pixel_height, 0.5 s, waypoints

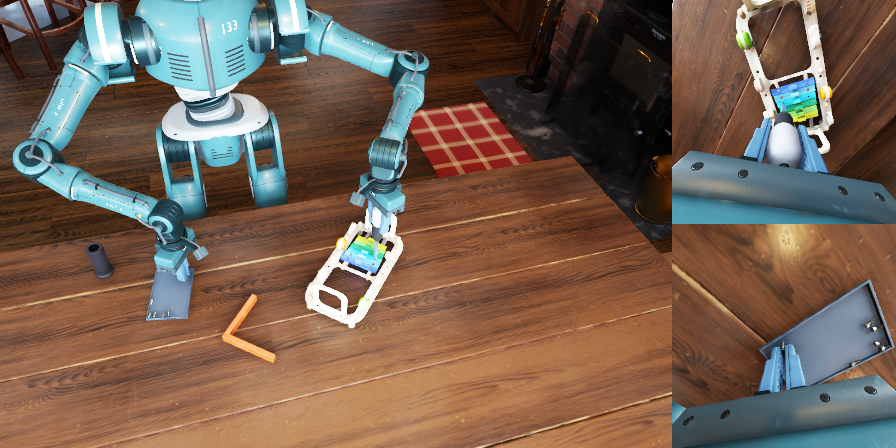R -359 1059 830, 0 100 0, -29 0 -96, 6. L 122 907 873, 1 100 -1, -55 1 84, 34. Base. Camera 1074, 2 72 69, 100 -2 0

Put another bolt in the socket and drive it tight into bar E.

R182272022500500500494 L377222168500500500466 B500500500
